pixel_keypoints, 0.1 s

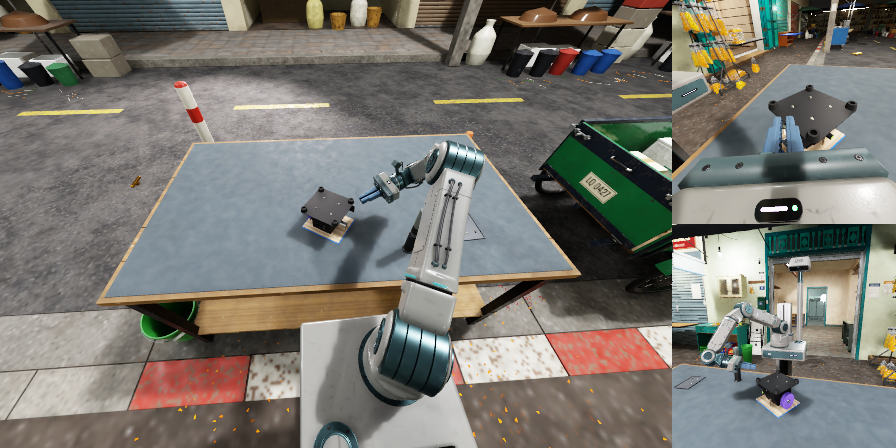R 101 -93 831, -89 45 -4, -40 -74 54, 6. Base. Camera 756, 0 -62 -78

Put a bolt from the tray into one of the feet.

R550445507523465507520462500
